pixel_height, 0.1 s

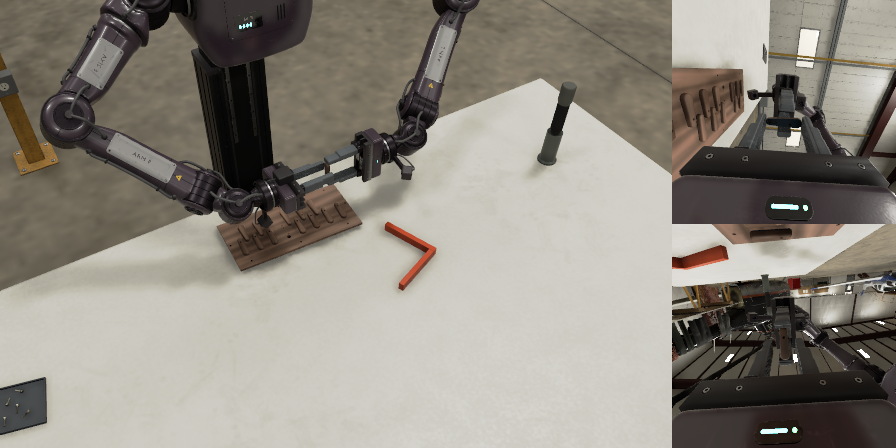R -27 994 1067, 87 0 50, -50 0 87, 32. L -11 997 1077, -86 0 -51, 0 -100 0, 50. Base. Camera 1148, 0 74 68, 100 0 0

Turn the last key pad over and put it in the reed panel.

R322171154500500500468 L330169151500500500490 B500500500
